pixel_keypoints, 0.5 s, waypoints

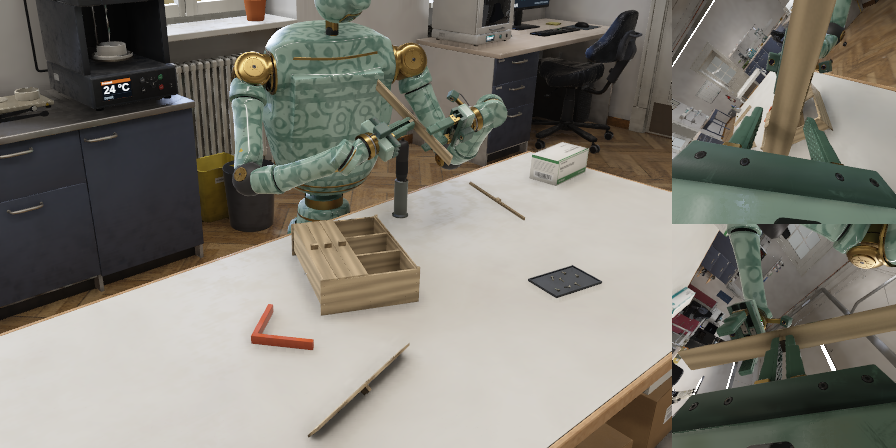R 191 -264 1871, 80 -46 38, -59 -71 39, 7. L 245 -224 1851, -85 40 -35, -9 53 84, 58. Base. Camera 834, 0 -91 -41

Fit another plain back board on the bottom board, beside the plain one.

R535378500573354501568347499 L644336510606374511612346511
